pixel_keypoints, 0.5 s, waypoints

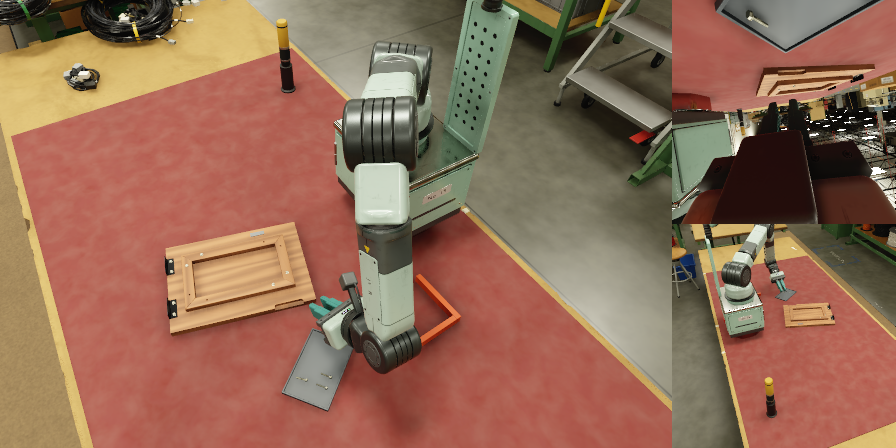R -28 163 966, -51 -11 85, -78 47 -41, 16. Camera 1690, -1 -65 -76

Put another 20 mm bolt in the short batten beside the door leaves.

R590701513537675484530693480
